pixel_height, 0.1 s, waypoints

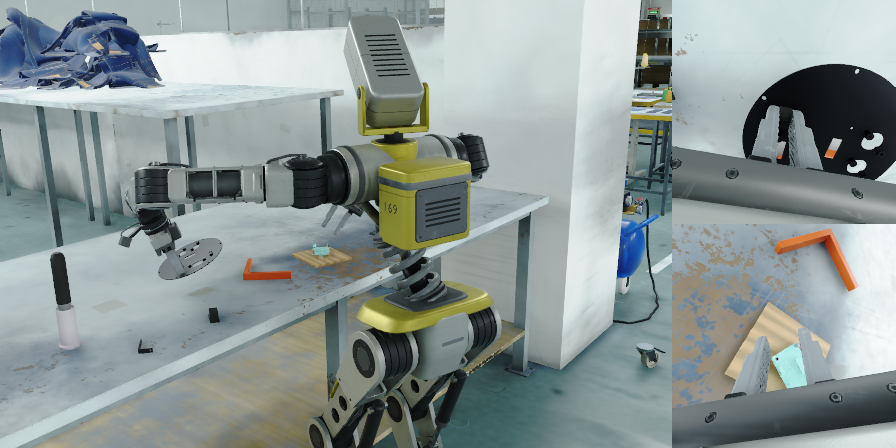R -31 547 1902, -56 75 -35, -83 -49 26, 30. L -418 569 1643, 32 93 20, -27 -11 96, 12. Base. Camera 649, -1 27 96, 100 3 0

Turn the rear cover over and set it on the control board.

R312221121452525517500 L203256096508480464488 B500500500
